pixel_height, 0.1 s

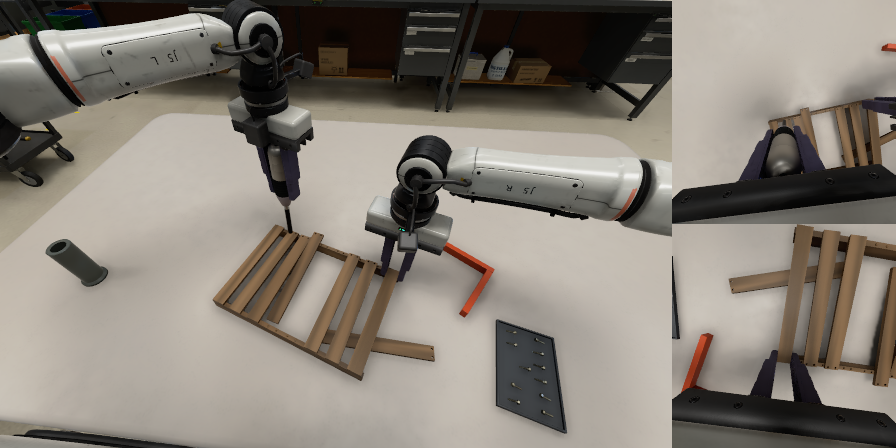R 117 474 300, 0 100 0, -90 0 43, 24. L -102 351 411, 1 100 3, 87 1 -50, 36. Base. Head 6 48. Camera 510, 0 74 67, 100 0 0

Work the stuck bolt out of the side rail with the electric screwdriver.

R392272028500500500476 L284187159501500498465 B500500500
